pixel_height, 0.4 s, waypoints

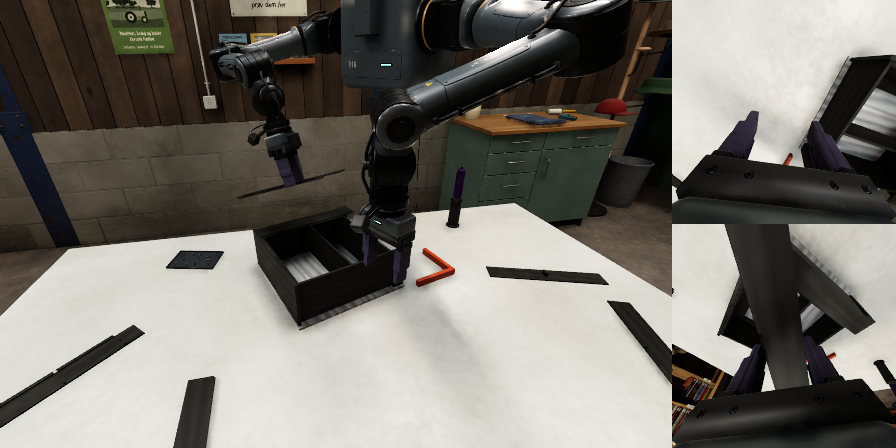R -118 297 830, 26 94 -20, 26 13 96, 53. L 88 376 534, -1 100 0, -64 0 77, 68. Base. Camera 581, -1 46 89, 100 2 0

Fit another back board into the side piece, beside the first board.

R297179280512456521489 L383266205500500500500 B500500500
